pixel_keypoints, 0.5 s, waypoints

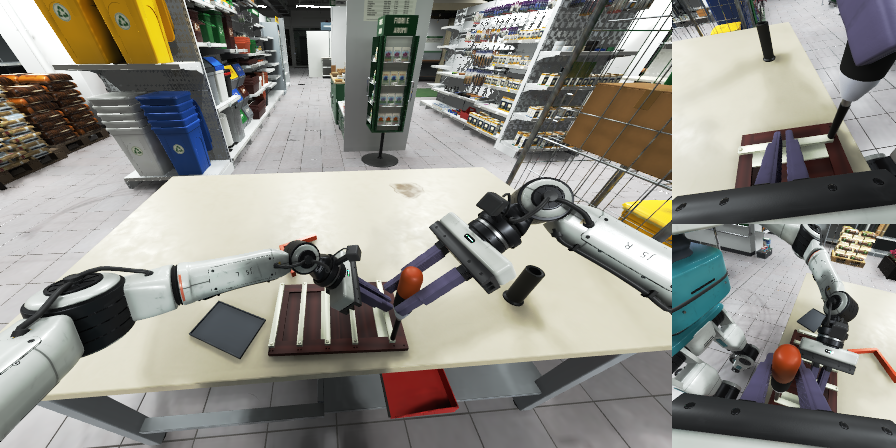R 109 129 400, -74 63 25, -25 -60 76, 36. L 123 197 559, 74 51 43, 4 61 -79, 8. Base. Head -4 38. Camera 537, 0 -79 -61

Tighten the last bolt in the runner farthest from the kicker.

R619547499567624510554591491 L514588501549627496547608506 B500500500
